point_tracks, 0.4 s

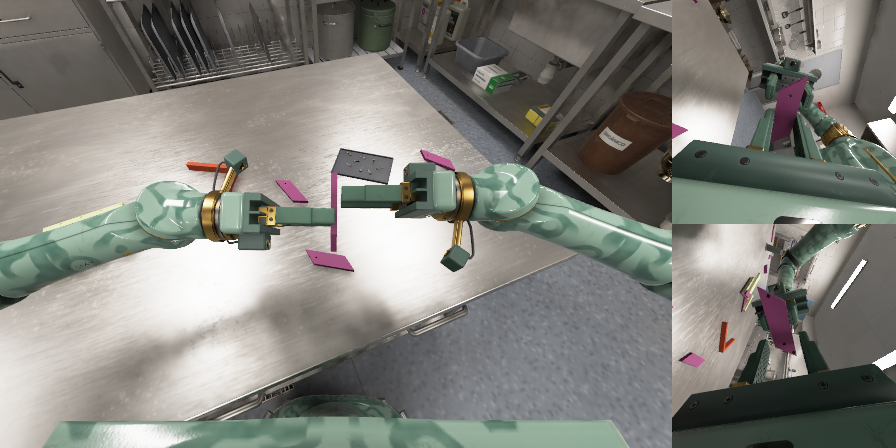R 19 -36 351, -100 0 0, 0 -7 -100, 42. L -14 -8 350, 100 1 1, 1 -7 -100, 27. Base. Head 0 56. Camera 478, 0 -56 -83
0: (436.7, 196.9, 0.352)
1: (347.6, 200.5, 0.382)
2: (350.1, 192.6, 0.321)
10: (236.5, 215.6, 0.350)
11: (324.4, 215.1, 0.327)
12: (325.5, 218.4, 0.374)
base: (0.000, 0.000, 0.000)
head: (-0.002, 0.976)

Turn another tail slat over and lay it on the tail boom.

0: (473.8, 196.2, 0.353)
1: (381.9, 199.7, 0.383)
2: (391.1, 191.8, 0.321)
10: (199.8, 210.1, 0.347)
11: (289.6, 214.6, 0.351)
12: (290.1, 219.5, 0.370)
